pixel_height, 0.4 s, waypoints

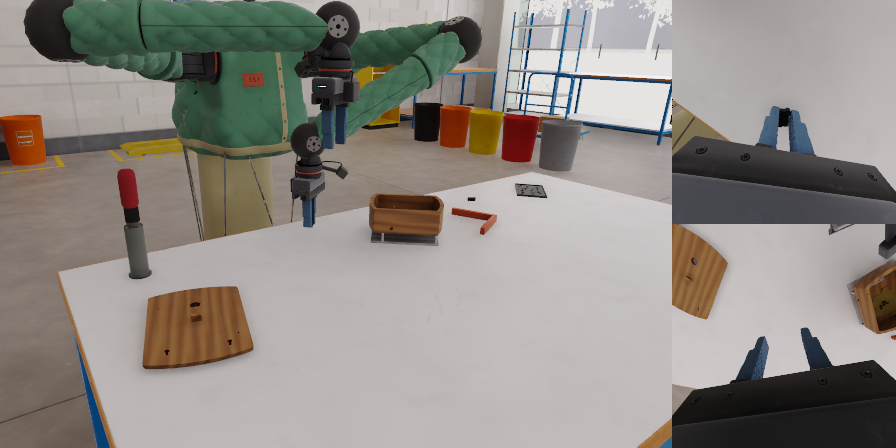R -1 177 969, 0 100 0, 43 0 90, 46. L -65 428 1193, 0 100 0, -32 0 -95, 15. Camera 477, 0 34 94, 100 -1 0

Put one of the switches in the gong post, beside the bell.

R334139301500500500500 L332196114500452500493
